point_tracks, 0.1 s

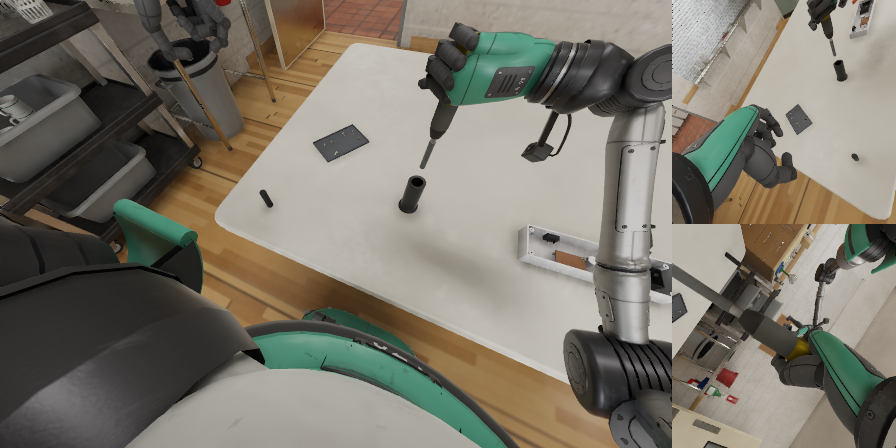R 141 -243 331, -42 -76 50, -90 40 -14, 0, tips 36 65 102, 20 36 70, 6 35 69, -9 32 63, -22 32 59. L -213 -270 363, 6 48 88, -90 40 -15, 16, tips 17 -25 107, 17 -69 108, 6 -43 74, -10 -40 66, -22 -39 60. Base. Head 26 54. Camera 494, -6 -47 -88
0: (492.9, 97.5, 0.271)
1: (435.9, 56.9, 0.332)
2: (424.5, 60.9, 0.330)
3: (0.036, 0.065, 0.102)
4: (0.020, 0.036, 0.070)
5: (0.006, 0.035, 0.069)
6: (-0.009, 0.032, 0.063)
7: (-0.022, 0.032, 0.059)
10: (143.6, -60.4, 0.258)
11: (192.7, 60.0, 0.361)
12: (214.5, 53.7, 0.366)
13: (0.017, -0.025, 0.107)
14: (0.017, -0.069, 0.108)
15: (0.006, -0.043, 0.074)
16: (-0.010, -0.040, 0.066)
17: (-0.022, -0.039, 0.060)
base: (0.000, 0.000, 0.000)
head: (0.446, 0.941)

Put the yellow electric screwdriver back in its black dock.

0: (487.9, 103.1, 0.278)
1: (432.8, 64.1, 0.342)
2: (421.6, 68.1, 0.339)
3: (0.034, 0.071, 0.099)
4: (0.021, 0.043, 0.056)
5: (0.006, 0.043, 0.059)
6: (-0.009, 0.041, 0.053)
7: (-0.022, 0.041, 0.052)
10: (143.4, -60.4, 0.258)
11: (192.5, 60.1, 0.361)
12: (214.4, 53.8, 0.366)
17: (-0.021, -0.039, 0.059)
